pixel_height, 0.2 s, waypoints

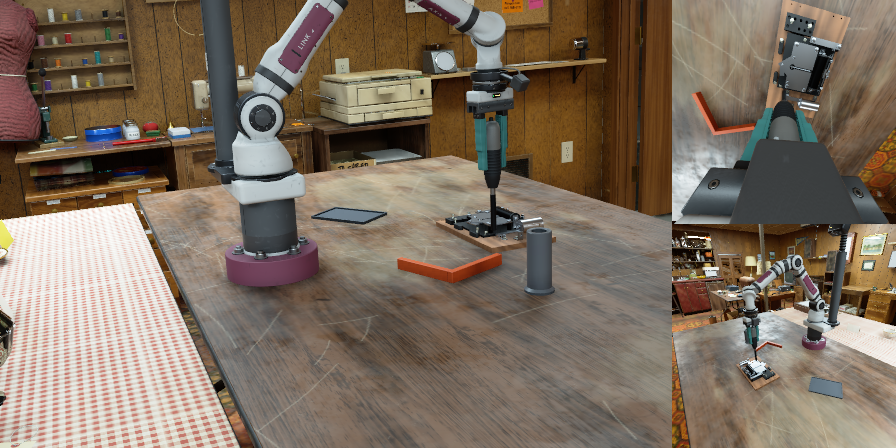R 279 290 1529, 1 100 -1, 90 0 44, 32. Camera 450, -2 25 97, 100 7 0

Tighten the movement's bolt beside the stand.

R482159165500502500468
